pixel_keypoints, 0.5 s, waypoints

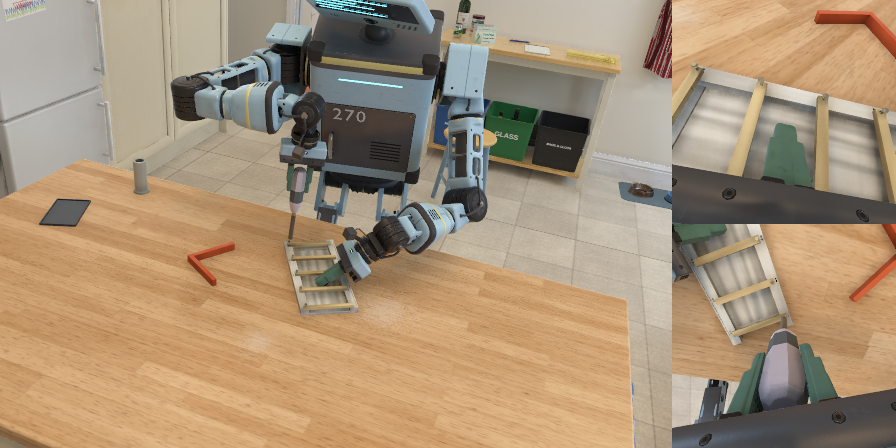R -97 -96 1614, -16 84 52, -98 -9 -16, 33. L -37 141 1567, -82 55 12, -21 -49 85, 0. Base. Camera 1665, 8 -87 -48

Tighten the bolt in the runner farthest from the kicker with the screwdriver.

R466383501464446499457445503 L524546501483582502485589502 B500500500
